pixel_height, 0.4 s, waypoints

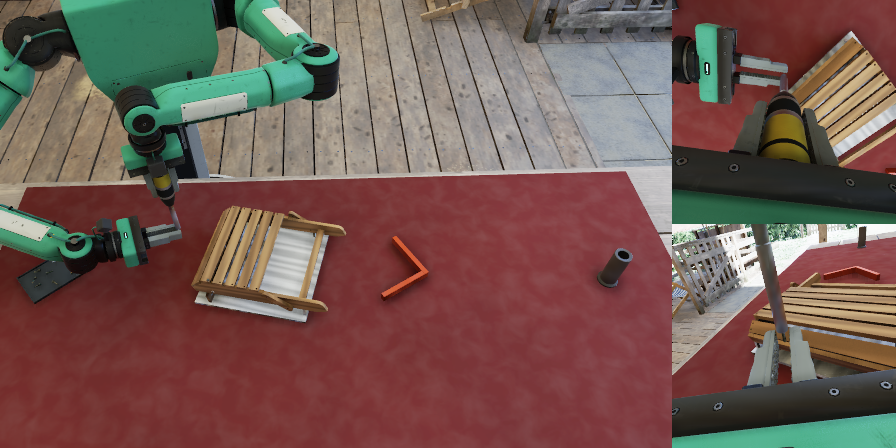R -365 1019 816, 92 10 38, 38 0 -92, 12. L -358 875 819, 0 100 1, 92 0 38, 34. Base. Camera 1136, 1 77 64, 100 -1 0

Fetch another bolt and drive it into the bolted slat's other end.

R174231117500500500504 L163186266500500500466 B500500500
